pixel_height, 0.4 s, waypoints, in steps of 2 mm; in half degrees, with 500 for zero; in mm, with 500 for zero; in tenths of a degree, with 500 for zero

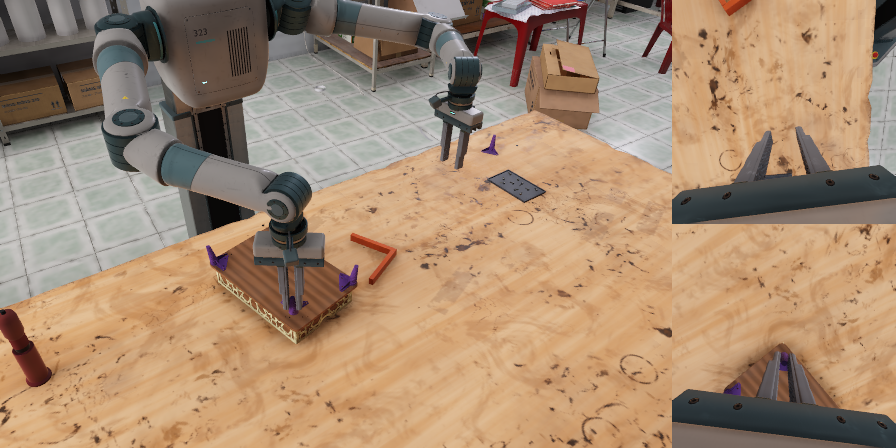R -88 792 758, -1 100 1, -100 -1 3, 14. L 323 787 1296, 0 100 0, -59 0 80, 43. Base. Camera 1684, 0 62 79, 100 0 0

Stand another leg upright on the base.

R294306439499496499486 L467145445500484500505 B500500500
